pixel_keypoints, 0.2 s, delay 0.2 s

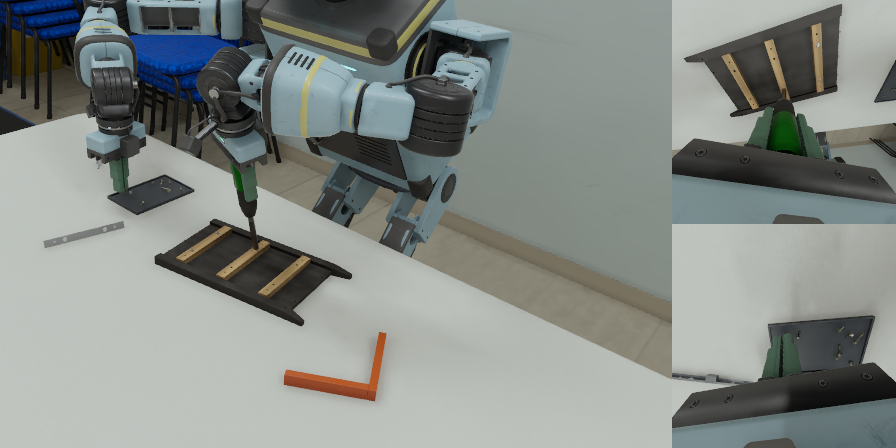R -434 -79 1409, -8 86 50, 51 -40 76, 2. L -151 -62 1166, 4 73 68, -52 -56 64, 31. Base. Camera 1461, 8 -86 -50

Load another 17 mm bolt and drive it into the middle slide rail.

R282330484287419481293415478 L378388470396455476402465494
